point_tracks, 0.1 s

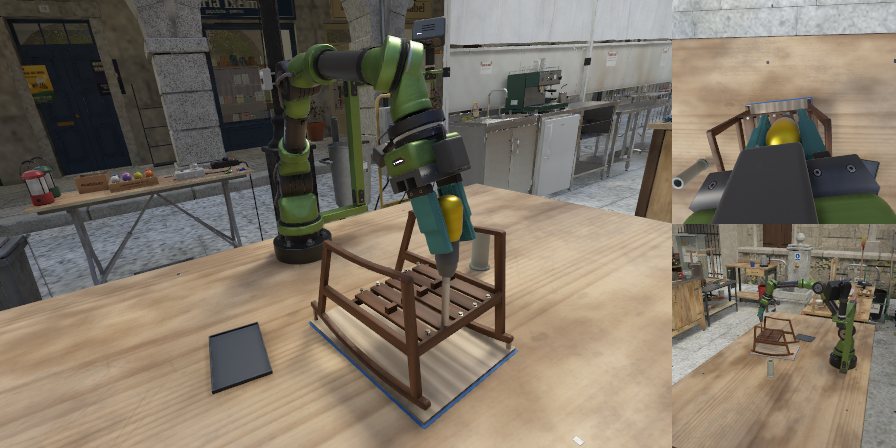R 143 17 426, 32 95 5, -78 29 -56, 39. Camera 416, -9 -93 -35
0: (420.8, 143.9, 0.420)
1: (463.5, 229.4, 0.442)
2: (435.6, 244.0, 0.410)

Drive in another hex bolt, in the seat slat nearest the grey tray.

0: (421.0, 151.2, 0.423)
1: (461.2, 237.0, 0.443)
2: (438.0, 249.5, 0.416)
